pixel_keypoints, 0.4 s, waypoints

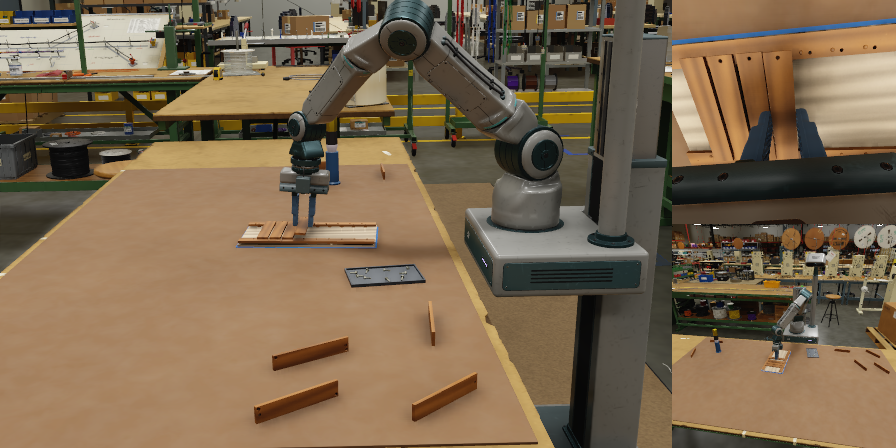R -77 -7 1816, -5 96 29, 100 7 -5, 24. Base. Camera 547, -2 -96 -28

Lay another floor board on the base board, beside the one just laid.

R469424502459499501475500501
